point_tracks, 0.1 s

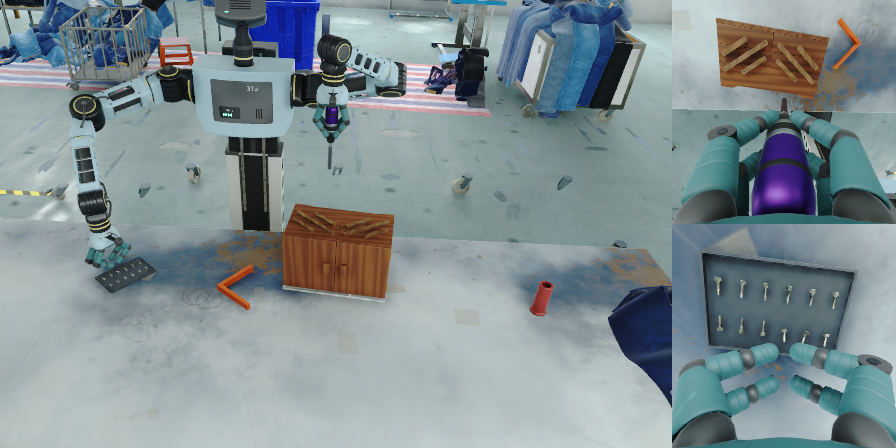R -683 128 1643, 5 86 51, -57 44 -69, 9, tips 18 -12 109, 19 13 109, -19 13 109, -19 -13 109. L -13 -258 1480, -4 83 56, -100 -4 -2, 10, tips 18 13 130, 19 -13 130, -19 -8 129, -19 7 130. Base. Camera 1832, 5 -83 -56
0: (101.1, 231.2, 1.582)
1: (115.8, 262.4, 1.653)
2: (107.6, 267.1, 1.633)
3: (0.018, -0.012, 0.109)
4: (0.019, 0.013, 0.109)
5: (-0.019, 0.013, 0.109)
6: (-0.019, -0.013, 0.109)
10: (331.9, 87.2, 1.414)
11: (324.7, 129.2, 1.480)
12: (335.6, 129.7, 1.481)
13: (0.018, 0.013, 0.130)
14: (0.019, -0.013, 0.130)
15: (-0.019, -0.008, 0.129)
16: (-0.019, 0.007, 0.130)
base: (0.000, 0.000, 0.000)

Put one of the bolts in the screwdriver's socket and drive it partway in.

0: (101.8, 233.1, 1.585)
1: (116.2, 264.3, 1.655)
2: (108.3, 268.8, 1.636)
5: (-0.019, 0.012, 0.109)
10: (331.9, 86.8, 1.413)
11: (326.5, 129.0, 1.480)
12: (333.8, 129.3, 1.480)
13: (0.016, -0.012, 0.116)
14: (0.023, 0.027, 0.098)
15: (-0.014, 0.022, 0.109)
16: (-0.014, -0.023, 0.109)
